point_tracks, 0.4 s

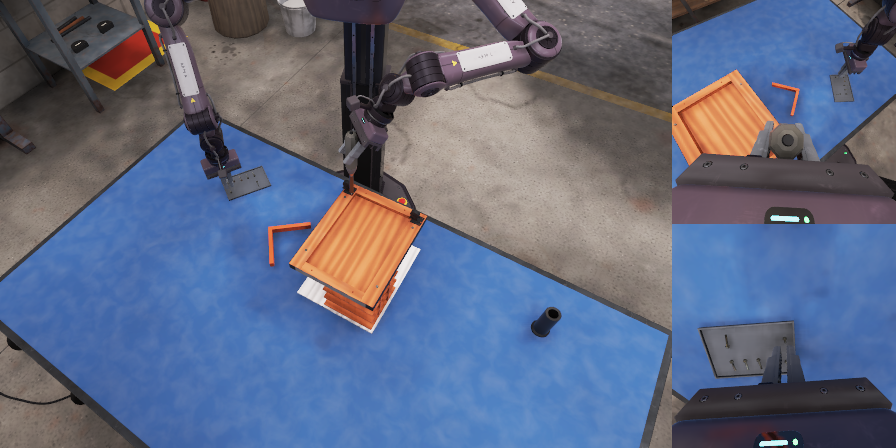R -353 -132 1497, 4 56 83, -91 36 -20, 7. L 27 -175 1147, -54 61 59, -28 -78 55, 29. Base. Camera 1186, -4 -56 -83
0: (218.1, 158.0, 1.398)
1: (231.3, 181.2, 1.500)
2: (223.4, 184.1, 1.495)
10: (373.5, 118.2, 1.077)
11: (342.7, 146.9, 1.160)
12: (348.5, 160.5, 1.133)
base: (0.000, 0.000, 0.000)

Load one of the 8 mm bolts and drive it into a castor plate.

0: (218.1, 157.9, 1.398)
1: (231.6, 181.1, 1.500)
2: (223.2, 184.1, 1.495)
10: (373.7, 119.0, 1.081)
11: (344.7, 151.5, 1.156)
12: (347.0, 157.0, 1.145)
